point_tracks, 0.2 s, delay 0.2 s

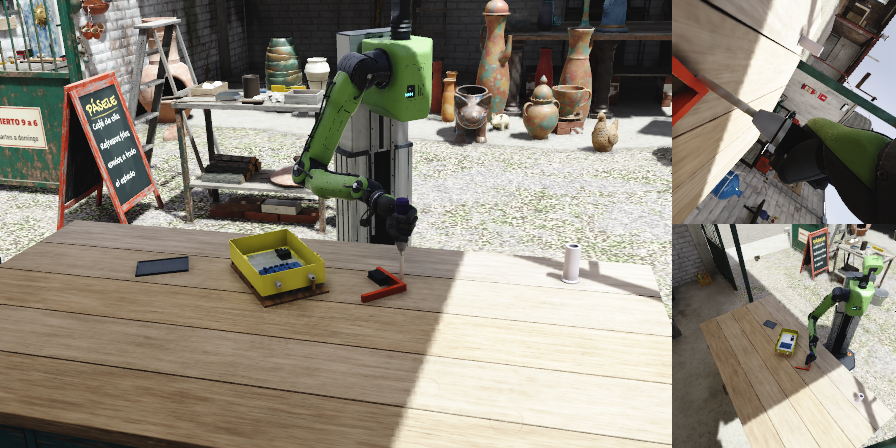R 159 26 1715, -15 47 -87, 99 11 -11, 0, tips 36 63 103, 20 35 71, 6 34 70, -9 30 66. Base. Camera 1590, -3 -93 -37
0: (402.0, 211.4, 1.819)
1: (394.8, 233.0, 1.716)
2: (402.8, 233.9, 1.714)
3: (0.036, 0.063, 0.103)
4: (0.020, 0.035, 0.071)
5: (0.006, 0.034, 0.070)
6: (-0.009, 0.030, 0.066)
base: (0.000, 0.000, 0.000)

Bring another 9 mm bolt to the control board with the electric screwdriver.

0: (399.8, 211.3, 1.819)
1: (392.6, 232.8, 1.716)
2: (400.7, 233.8, 1.713)
3: (0.035, 0.065, 0.102)
4: (0.021, 0.046, 0.056)
5: (0.005, 0.043, 0.058)
6: (-0.010, 0.041, 0.053)
